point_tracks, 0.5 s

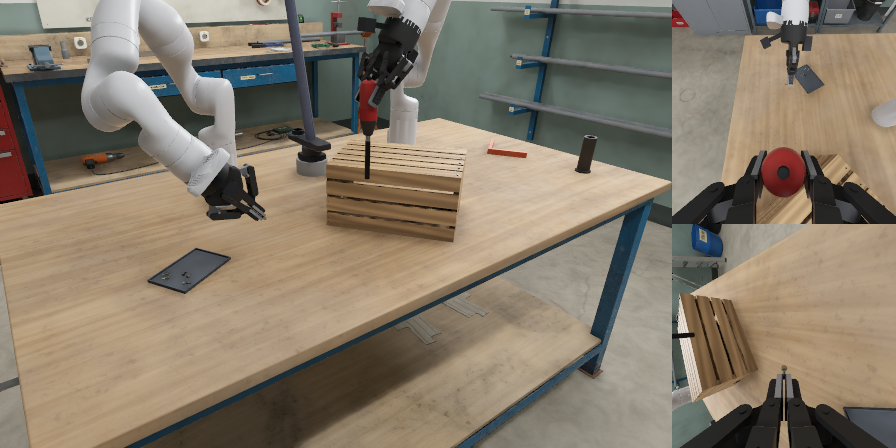R -160 -28 936, 57 52 64, -59 80 -12, 1. L 69 -262 964, -45 89 8, -57 -36 74, 37. Camera 534, 0 -90 -44
0: (206.6, 172.7, 0.859)
1: (255.8, 204.4, 0.937)
2: (249.0, 213.2, 0.934)
10: (397.2, 36.7, 0.954)
11: (360.7, 89.7, 0.985)
12: (378.3, 94.2, 0.943)

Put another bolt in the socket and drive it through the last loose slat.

0: (233.7, 192.5, 0.865)
1: (286.6, 206.4, 0.945)
2: (285.6, 216.0, 0.939)
10: (382.7, 49.5, 0.948)
11: (348.3, 103.2, 0.975)
12: (362.4, 107.3, 0.940)
